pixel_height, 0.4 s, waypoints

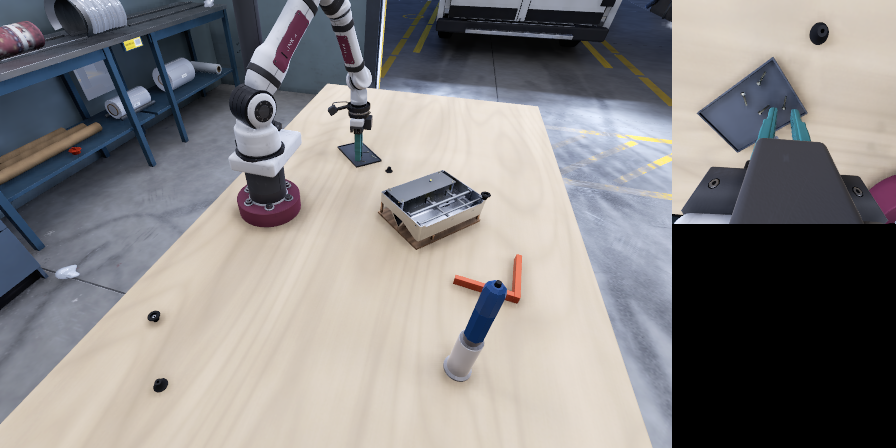R 73 565 982, 4 100 -1, -23 0 -97, 20. Camera 591, 0 66 75, 100 0 0

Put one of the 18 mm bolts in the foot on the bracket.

R358155024500500500500
